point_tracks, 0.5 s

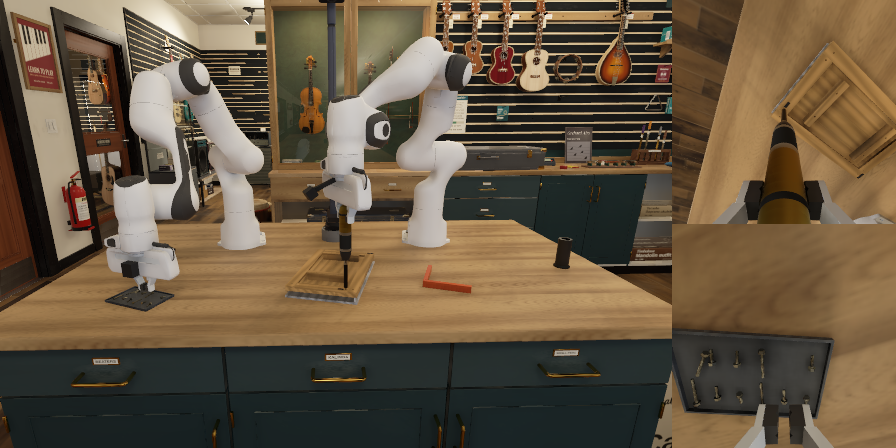R -501 164 1004, 0 96 27, 95 8 -31, 8. L 24 -20 950, 1 96 26, -42 -24 88, 31. Camera 463, -1 -97 -26
0: (139.0, 241.7, 0.972)
1: (141.2, 284.2, 1.008)
2: (149.7, 285.6, 1.000)
10: (344.6, 167.0, 0.918)
11: (340.3, 213.0, 0.972)
12: (349.3, 217.4, 0.927)

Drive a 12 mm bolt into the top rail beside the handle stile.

0: (139.0, 241.7, 0.972)
1: (141.1, 284.2, 1.008)
2: (149.8, 285.6, 1.000)
10: (345.0, 170.0, 0.921)
11: (343.2, 217.1, 0.961)
12: (346.7, 218.9, 0.943)
